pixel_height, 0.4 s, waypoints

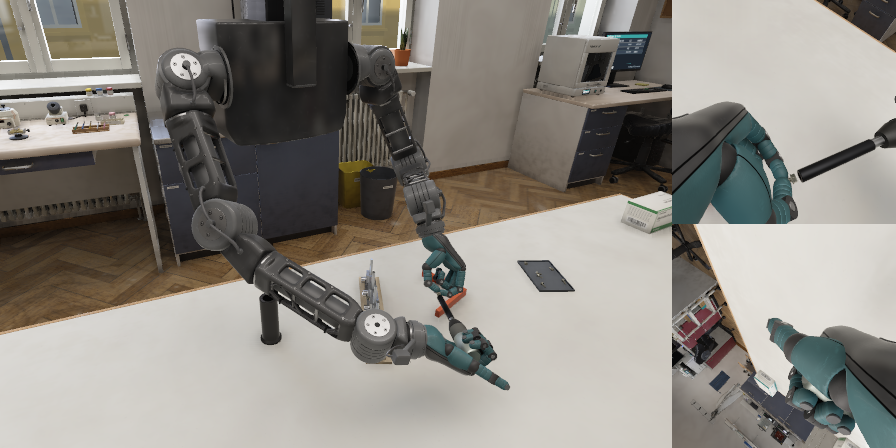R 292 505 562, 86 -50 10, 50 86 -10, 0, tips 65 95 80, 22 33 67, 5 31 61, -11 32 66. L 228 571 758, -37 73 -57, -92 -36 13, 0, tips 18 -40 106, 19 -53 108, 6 -44 68, -10 -41 60. Base. Camera 685, 1 46 89, 100 -1 0

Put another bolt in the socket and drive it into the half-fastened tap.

R502335181499500500500t498501500i500502495m500504496r500503495 L436296114500499491500t500499499i501504497m500500497r500499497 B500500500
